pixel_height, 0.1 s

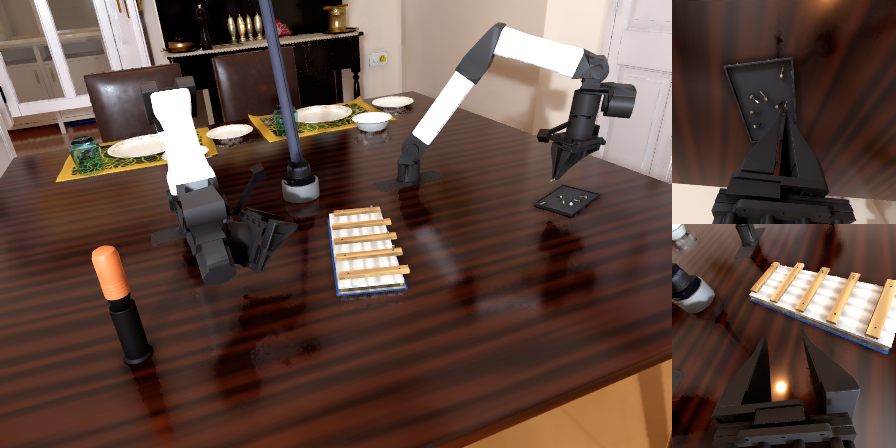R -133 444 873, 64 50 58, 66 2 -75, 45. L 499 474 1096, -6 100 1, -41 -3 91, 6. Camera 542, -3 46 89, 100 7 0

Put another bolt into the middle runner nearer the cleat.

R285221099500500500500 L541174077508508493494
